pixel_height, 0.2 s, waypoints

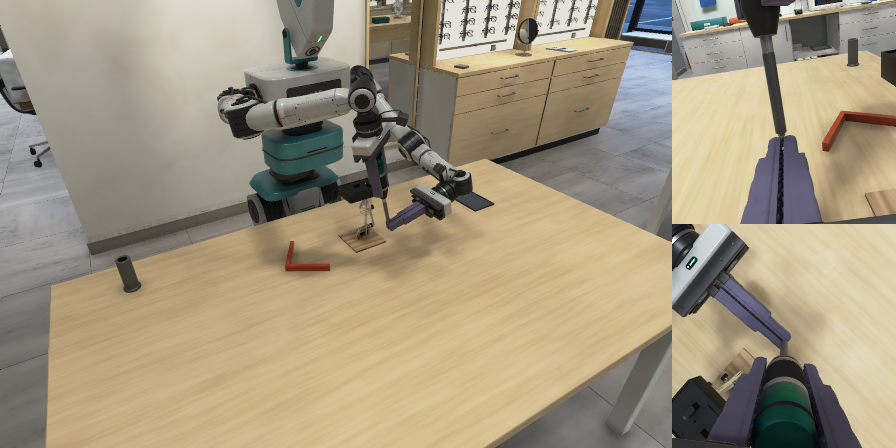R 104 520 1012, 19 97 11, -44 19 -88, 34. L 139 647 1030, -85 25 -47, -48 0 88, 2. Base. Camera 784, -2 53 85, 100 3 0

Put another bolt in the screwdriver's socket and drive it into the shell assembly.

R383185267496500507490 L390223139500500500499 B500500500
